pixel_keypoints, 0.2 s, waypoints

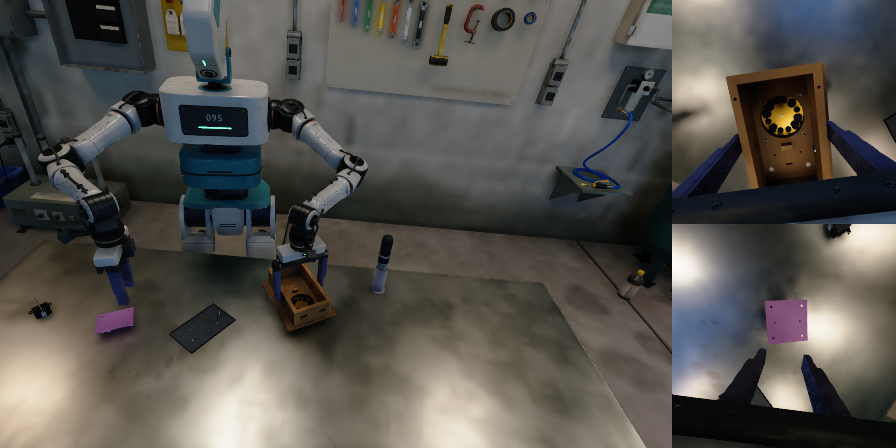R -549 176 982, -9 83 55, -24 -56 79, 56. L -108 194 1111, -9 82 56, -87 21 -45, 126. Base. Camera 855, 9 -83 -56

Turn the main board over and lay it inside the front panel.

L464543493440601493486580493 B500500500
